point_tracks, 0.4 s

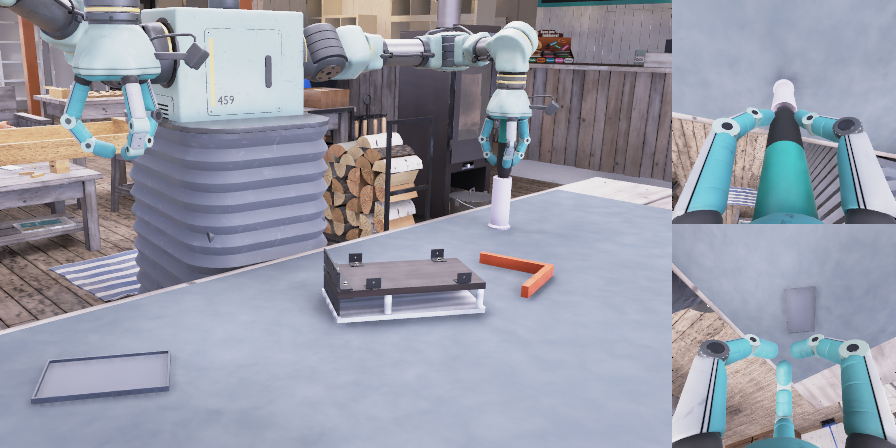R -248 -79 782, -1 96 27, -40 25 -88, 17, tips 0 -16 133, 14 8 133, -14 8 133. L 361 -137 1425, -2 97 26, -6 26 -96, 26, tips 0 22 146, 18 -10 146, -18 -11 146. Base. Camera 389, 1 -96 -26
0: (114.7, 49.8, 0.749)
1: (133.4, 153.2, 0.798)
2: (112.2, 158.1, 0.765)
3: (0.000, -0.016, 0.133)
4: (0.014, 0.008, 0.133)
5: (-0.014, 0.008, 0.133)
10: (508.5, 102.0, 1.394)
11: (505.8, 160.7, 1.403)
12: (502.0, 157.1, 1.447)
13: (0.000, 0.022, 0.146)
14: (0.018, -0.010, 0.146)
15: (-0.018, -0.011, 0.146)
base: (0.000, 0.000, 0.000)

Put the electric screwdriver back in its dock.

0: (114.3, 49.8, 0.749)
1: (133.1, 153.2, 0.798)
2: (111.9, 158.1, 0.766)
4: (0.015, 0.009, 0.133)
5: (-0.015, 0.009, 0.133)
10: (508.4, 104.4, 1.395)
11: (505.2, 162.5, 1.411)
12: (502.5, 160.0, 1.442)
13: (0.000, 0.018, 0.145)
14: (0.014, -0.008, 0.145)
15: (-0.014, -0.008, 0.145)
